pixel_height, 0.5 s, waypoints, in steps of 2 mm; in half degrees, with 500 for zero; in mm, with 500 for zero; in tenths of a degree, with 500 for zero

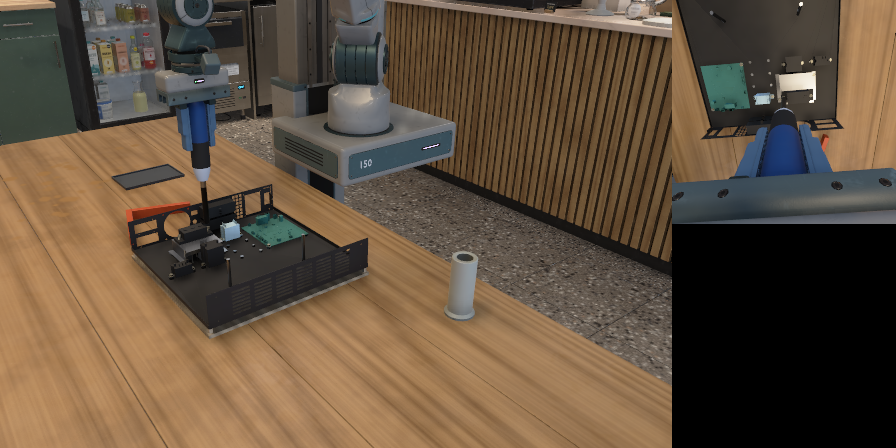R -236 323 1001, 0 100 -1, -79 0 -61, 32. Base. Camera 1304, 0 43 90, 100 0 0

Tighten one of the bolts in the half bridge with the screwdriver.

R199145486500500500490 B500500500
